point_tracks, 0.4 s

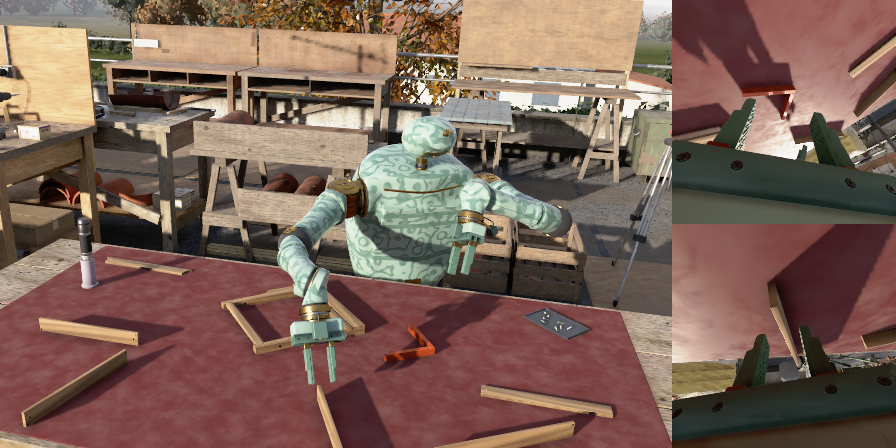R -30 328 1355, 12 95 -29, 97 -5 22, 36. L 322 120 1660, -26 95 -16, 30 -8 -95, 62. Base. Camera 826, 3 -94 -33
0: (315.1, 320.6, 1.390)
1: (308.2, 377.7, 1.349)
2: (333.8, 375.0, 1.361)
10: (468.0, 224.9, 1.680)
11: (465.6, 268.4, 1.621)
12: (450.4, 268.7, 1.699)
base: (0.000, 0.000, 0.000)

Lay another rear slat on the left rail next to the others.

0: (315.1, 323.1, 1.391)
1: (307.7, 380.1, 1.349)
2: (333.3, 377.7, 1.361)
10: (468.7, 220.0, 1.687)
11: (457.0, 256.0, 1.612)
12: (456.0, 265.9, 1.688)
